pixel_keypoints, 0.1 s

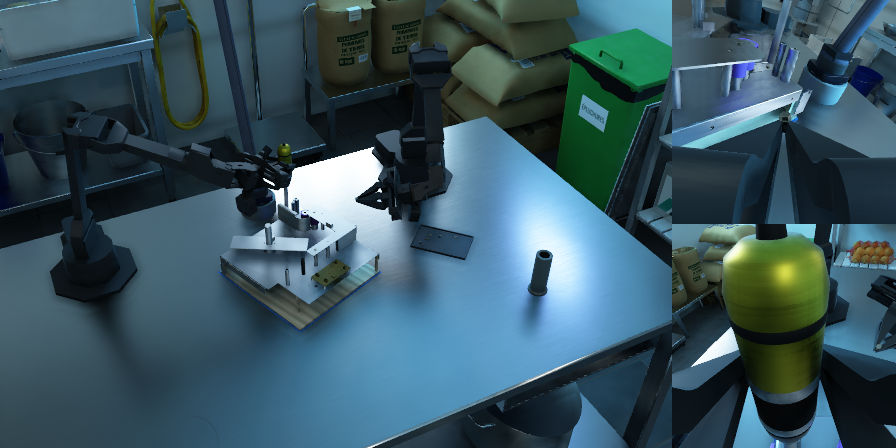R -123 -147 1906, 62 -18 76, 75 41 -52, 34. L 64 -62 1979, -94 20 27, 1 -79 61, 2. Camera 1308, -1 -78 -63

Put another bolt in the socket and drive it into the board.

R417411494444397493458408495 L566448499520455493520461495
